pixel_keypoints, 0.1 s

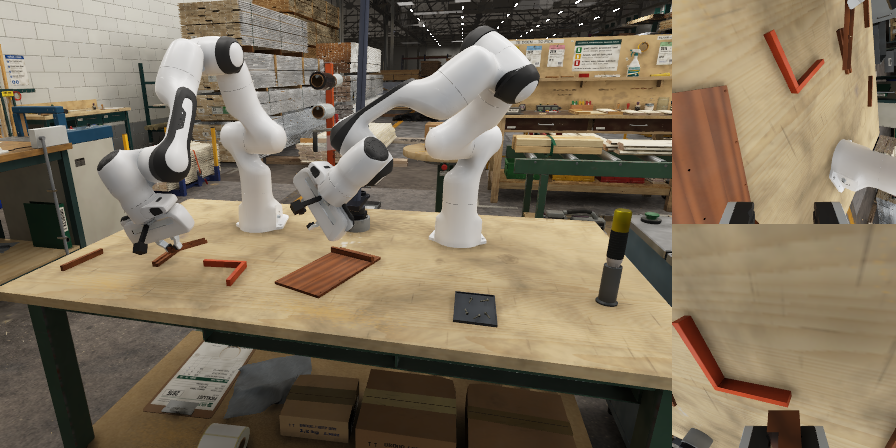R -450 61 1248, 40 79 47, -90 23 38, 16. L -77 -16 1197, -60 56 57, -51 -82 26, 36. Camera 538, -2 -95 -31

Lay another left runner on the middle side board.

R326477497357527492352530489 L497449500
